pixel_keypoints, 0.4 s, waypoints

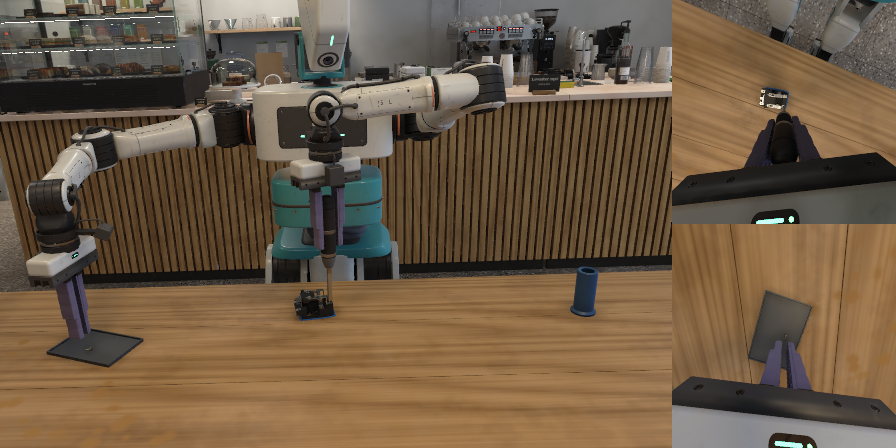R -481 198 1030, 4 94 33, -19 33 -92, 10. L -15 33 1092, 3 94 33, 88 -18 45, 31. Base. Camera 552, -4 -94 -33

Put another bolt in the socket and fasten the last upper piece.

R232568500250649503239663498 L489437499501521498482528502 B500500500
